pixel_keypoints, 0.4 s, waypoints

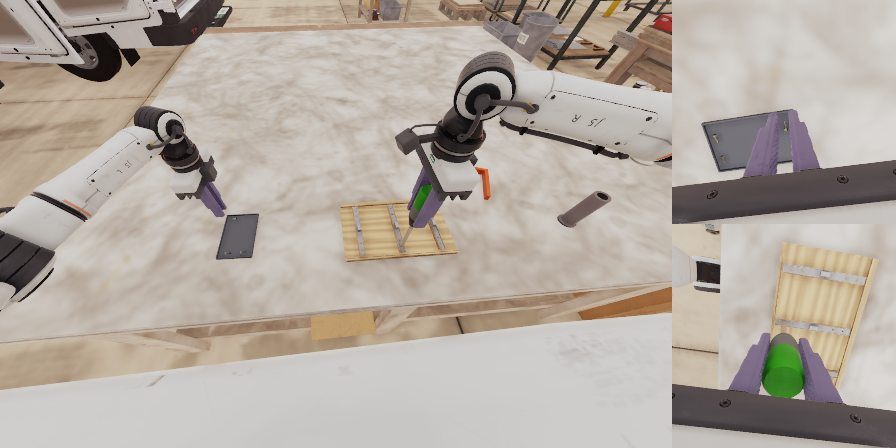R 178 -22 490, -2 57 82, -9 -82 57, 37. L -332 -41 640, 1 56 83, -6 -82 56, 14. Base. Camera 555, 0 -57 -82

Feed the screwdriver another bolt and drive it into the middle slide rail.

R600428508582501514576475502 L362431500 B500500500
